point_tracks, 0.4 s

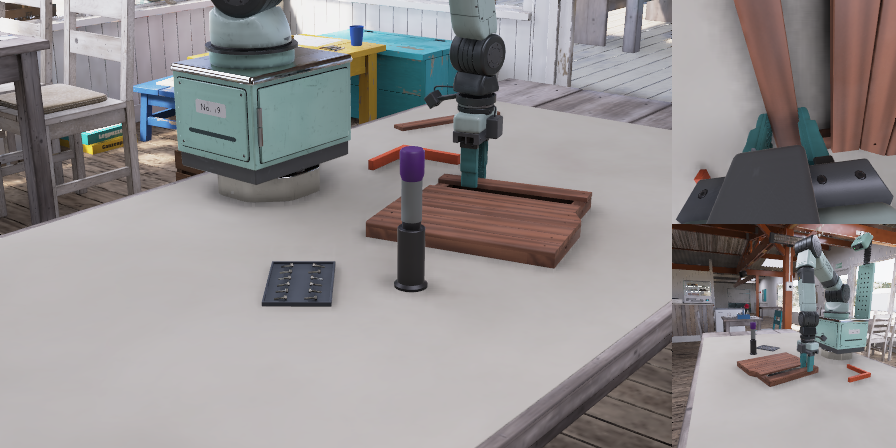R 247 -85 1818, 2 94 35, -46 32 -83, 34. Camera 583, -1 -94 -34
0: (474.7, 110.6, 1.776)
1: (477.8, 171.7, 1.840)
2: (467.4, 180.1, 1.795)

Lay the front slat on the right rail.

0: (475.1, 111.2, 1.776)
1: (478.6, 171.4, 1.846)
2: (466.3, 181.7, 1.790)
